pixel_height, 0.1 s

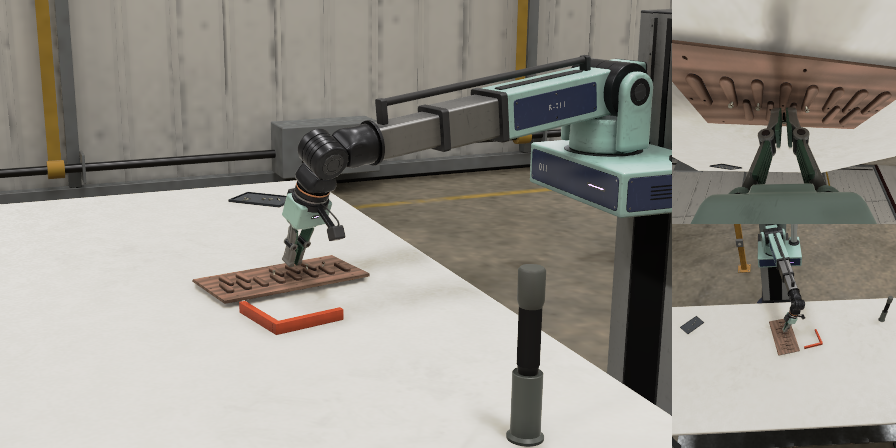R -86 548 1832, -26 92 30, -77 -1 -64, 6. Base. Camera 601, 0 26 97, 100 1 0

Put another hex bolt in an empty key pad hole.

R292257050500500500495 B500500500
